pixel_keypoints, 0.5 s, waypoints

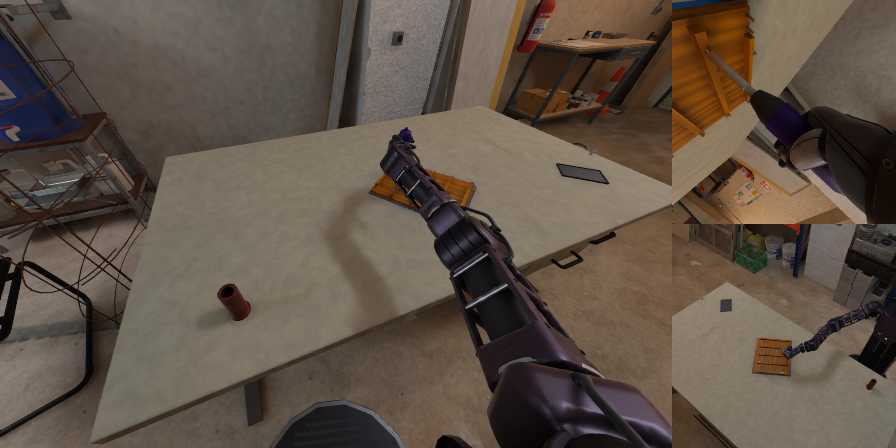R 234 -232 712, 82 -30 49, -57 -43 70, 0, tips 13 44 99, 19 46 102, 5 30 99, -10 41 102, -22 38 89. Base. Head -5 45. Camera 515, 0 -70 -71

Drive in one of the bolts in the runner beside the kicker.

R546399507576391507571389507t506519489i498482490m500499500r500500500l501499500 B500500500
